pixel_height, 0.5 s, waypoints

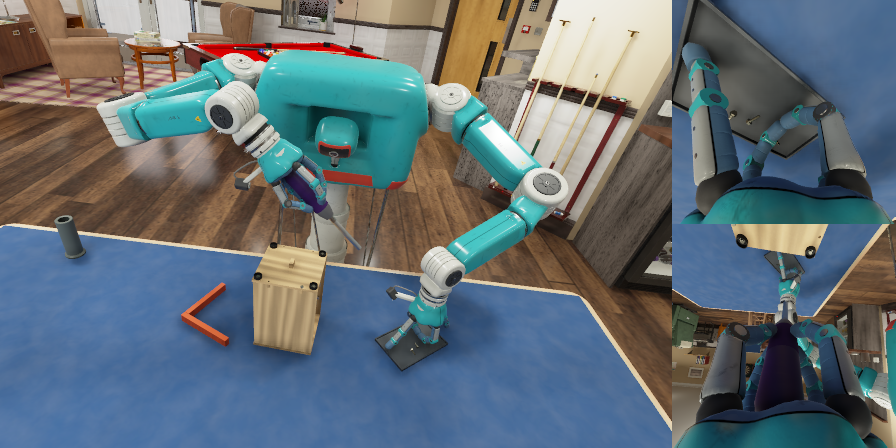R -3 351 604, 70 71 -9, 53 -44 72, 25, tips 0 -19 123, 18 0 123, 0 19 122, -19 0 123. L 274 691 591, 0 100 0, -45 0 89, 0, tips 0 5 111, 89 0 115, 0 -5 111, -85 0 117. Base. Camera 695, 6 55 83, 99 -11 0

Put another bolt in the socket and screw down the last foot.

R315200343500500500485t500520489i471499482m499473484r530499481 L420331017501491503500t500498498i498500501m500505496r505500503 B500500500
